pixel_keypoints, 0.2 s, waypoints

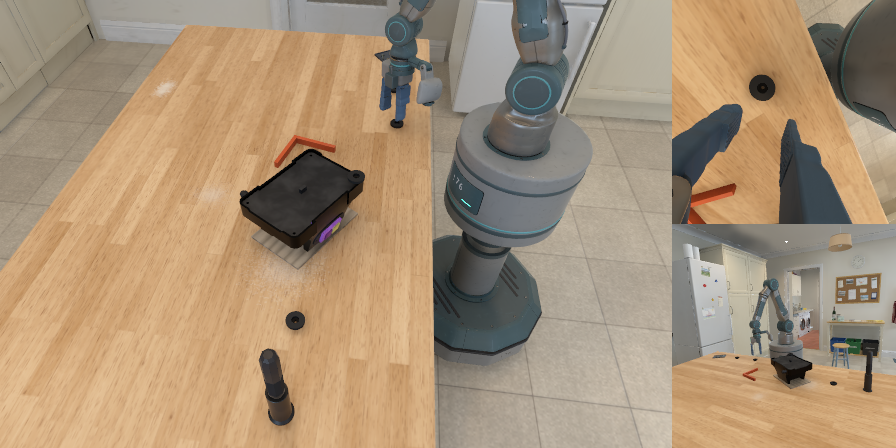R 182 -314 1332, 4 73 68, 58 54 -61, 52. Base. Camera 858, 0 -67 -74

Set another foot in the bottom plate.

R567281525558330524572347524 B500500500
